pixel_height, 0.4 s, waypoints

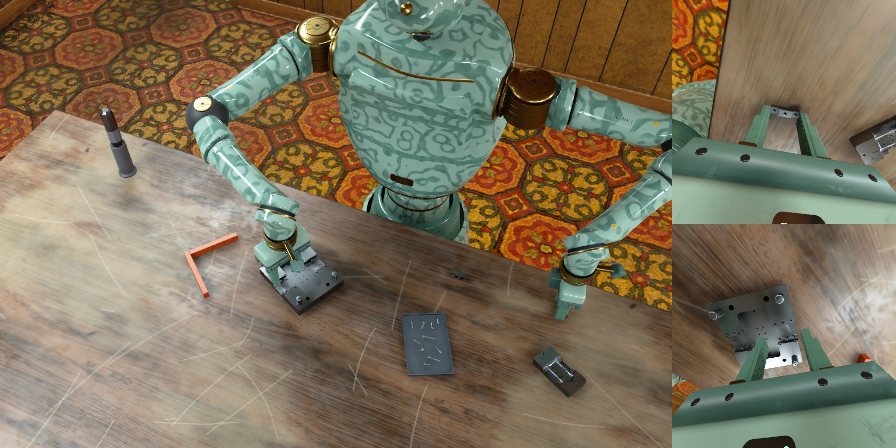R -130 1200 845, 1 100 0, -77 1 -63, 47. L 473 1264 796, 0 100 0, -24 0 -97, 38. Base. Camera 1279, -1 77 63, 100 2 0

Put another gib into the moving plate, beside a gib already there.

R278259088499500501500 L562299036501501501462
